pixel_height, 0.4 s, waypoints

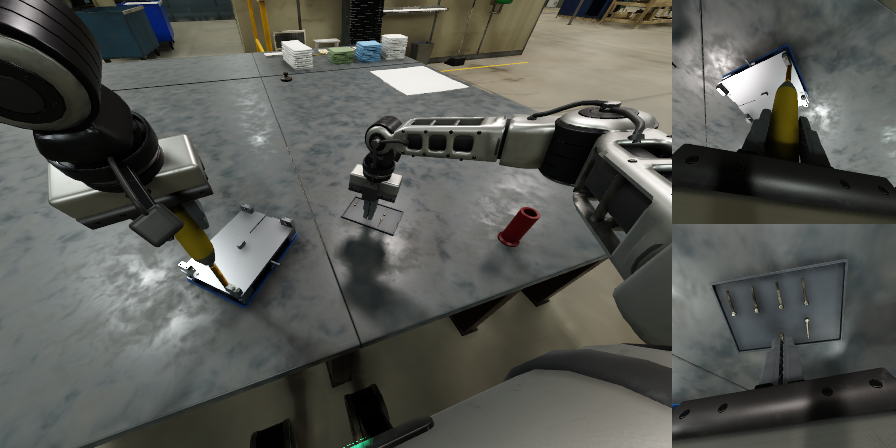R 85 424 434, -5 100 -2, 92 3 -39, 2. L -205 230 214, -14 95 27, -88 1 -48, 34. Base. Head -18 47. Camera 457, 0 73 68, 100 0 0

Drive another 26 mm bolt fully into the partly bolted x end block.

R361214045495457519498 L184227222500500500466 E500500
